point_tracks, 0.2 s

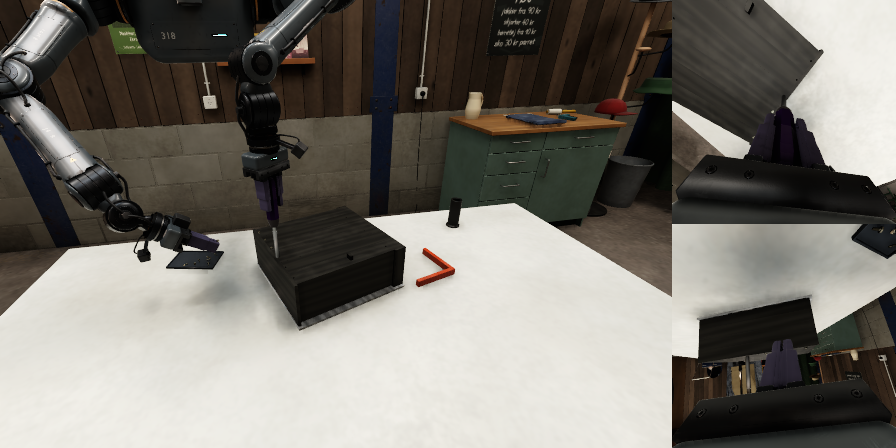R -320 56 847, 73 35 59, -46 -39 80, 2. L -149 -49 755, 2 88 47, -57 40 -72, 27. Base. Camera 581, -2 -89 -46
0: (163.5, 228.9, 0.776)
1: (212.2, 246.4, 0.838)
2: (210.8, 242.7, 0.856)
10: (263.9, 150.3, 0.699)
11: (263.0, 205.3, 0.738)
12: (277.5, 198.1, 0.772)
base: (0.000, 0.000, 0.000)

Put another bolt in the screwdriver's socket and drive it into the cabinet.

0: (163.4, 228.9, 0.775)
1: (212.0, 246.2, 0.839)
2: (210.8, 242.8, 0.855)
10: (263.6, 147.0, 0.696)
11: (267.0, 200.3, 0.744)
12: (273.2, 197.4, 0.759)
